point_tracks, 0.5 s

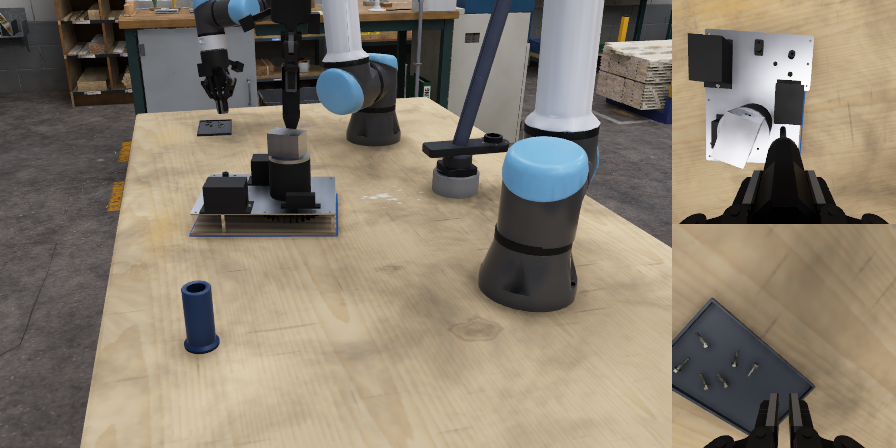R -324 -339 1793, 11 96 26, 78 8 -62, 8. L -86 -285 1220, -3 90 43, -6 -43 90, 34. Camera 510, 0 -91 -41
0: (214.3, 60.2, 1.762)
1: (217.7, 103.8, 1.802)
2: (224.3, 103.4, 1.784)
10: (290.0, 10.5, 1.169)
11: (290.3, 72.6, 1.245)
12: (290.3, 78.7, 1.196)

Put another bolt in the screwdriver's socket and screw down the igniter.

0: (217.6, 64.9, 1.794)
1: (218.6, 105.7, 1.854)
2: (223.3, 107.6, 1.833)
10: (290.0, 10.1, 1.169)
11: (290.2, 72.8, 1.240)
12: (290.2, 77.8, 1.200)
